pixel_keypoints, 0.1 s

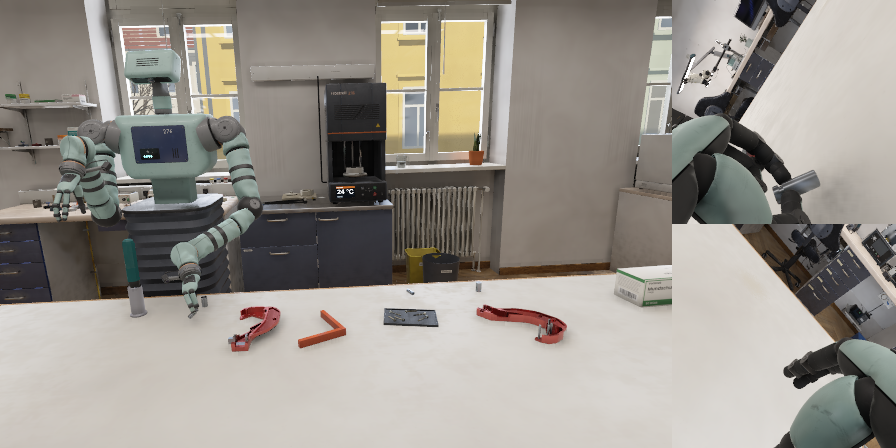R -741 -28 1115, 3 97 22, 5 22 -97, 81, tips 13 -10 103, 18 89 104, 3 89 105. L -404 258 1138, 30 95 -3, -27 12 96, 1, tips 15 -29 90, 16 -49 91, 5 -38 55. Base. Camera 515, -3 -97 -22

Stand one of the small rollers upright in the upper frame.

R231420500248479500227489500 L345574501360632496360633503t500497499i500503499m500500500 B500500500
